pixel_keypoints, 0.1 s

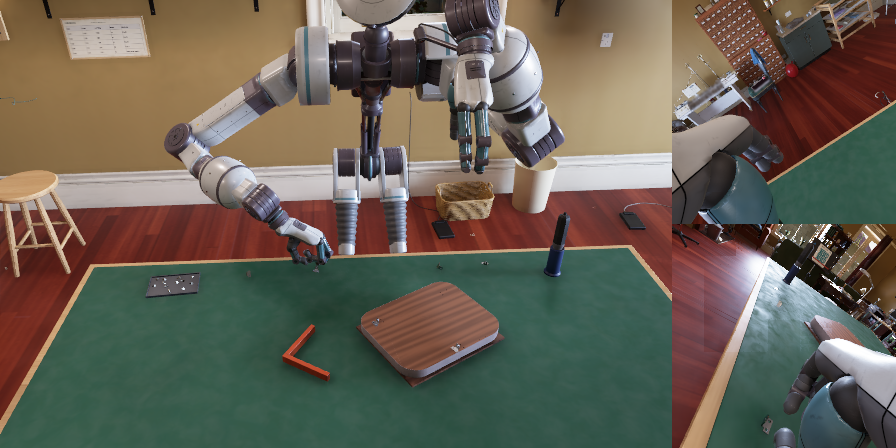R -72 125 1691, 11 88 47, 96 2 -26, 8, tips 25 37 133, 26 78 135, 9 54 93. L 243 -147 1076, 2 84 54, -2 -53 84, 119, tips 21 14 152, 30 -130 154, 6 -130 154. Base. Camera 1795, -3 -85 -53

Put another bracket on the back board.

R470510498472561500479561501t500500500i500500500m500500500 L631292500618363500633407500 B500500500
